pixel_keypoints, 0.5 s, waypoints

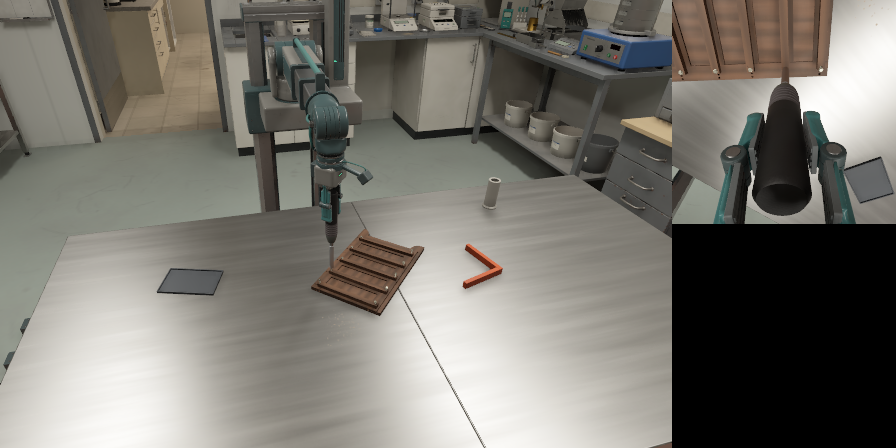R -12 -30 1089, 0 84 55, -49 48 -73, 31. Base. Camera 773, 0 -84 -55

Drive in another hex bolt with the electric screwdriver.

R494416501496478491492484512 B500500500
